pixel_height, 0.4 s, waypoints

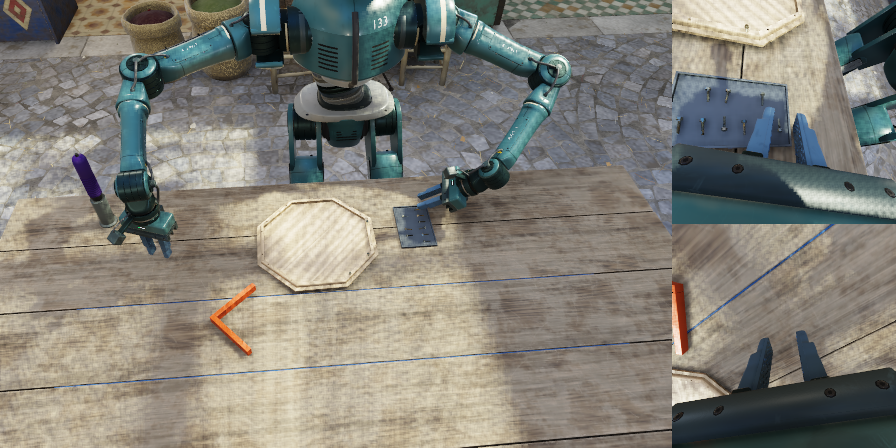R -411 952 768, 0 100 0, -97 0 26, 30. L 240 1017 996, -75 63 17, 12 -12 98, 24. Base. Camera 1064, 0 75 67, 100 0 0

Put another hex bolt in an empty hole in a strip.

L422200045500499500500 B500500500
